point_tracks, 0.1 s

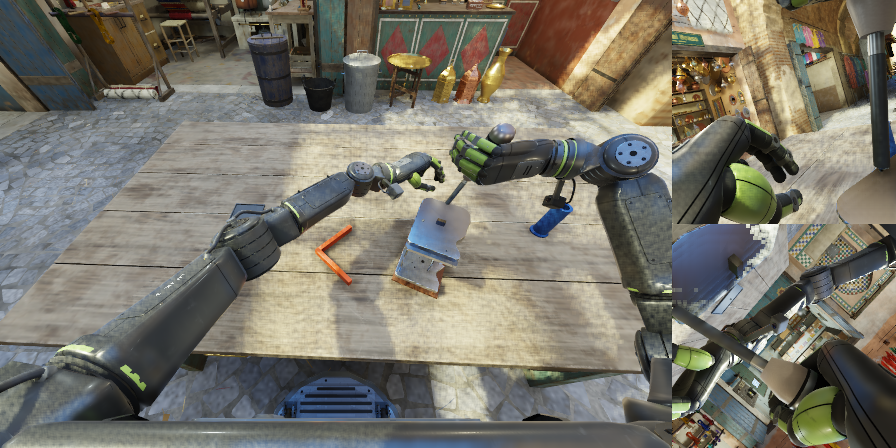R 238 -145 469, -56 -59 58, -81 55 -22, 0, tips 15 42 123, 21 49 124, 5 42 122, -12 47 122, -27 48 108. L 261 -109 631, 75 38 54, -55 82 18, 13, tips 15 -33 125, 24 -60 126, 6 -61 125, -10 -41 66, -21 -39 59. Base. Head 0 50. Camera 561, 0 -64 -77
0: (517.1, 178.7, 0.399)
1: (459.3, 147.1, 0.472)
2: (452.2, 152.0, 0.467)
3: (0.015, 0.042, 0.123)
4: (0.021, 0.049, 0.124)
5: (0.005, 0.042, 0.122)
6: (-0.012, 0.047, 0.122)
7: (-0.027, 0.048, 0.108)
10: (407.0, 157.9, 0.566)
11: (429.7, 187.0, 0.634)
12: (437.4, 176.6, 0.628)
13: (0.015, -0.033, 0.125)
14: (0.024, -0.060, 0.126)
15: (0.006, -0.061, 0.125)
16: (-0.010, -0.041, 0.066)
17: (-0.021, -0.039, 0.059)
base: (0.000, 0.000, 0.000)
head: (0.001, 0.872)

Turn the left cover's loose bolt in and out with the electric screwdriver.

0: (518.5, 177.7, 0.398)
1: (460.3, 145.9, 0.470)
2: (453.2, 150.8, 0.465)
3: (0.020, 0.066, 0.112)
4: (0.019, 0.026, 0.111)
5: (0.005, 0.040, 0.121)
7: (-0.027, 0.048, 0.109)
10: (407.0, 157.9, 0.567)
11: (429.7, 187.0, 0.635)
12: (437.4, 176.6, 0.629)
14: (0.024, -0.061, 0.126)
15: (0.007, -0.060, 0.126)
17: (-0.021, -0.040, 0.059)
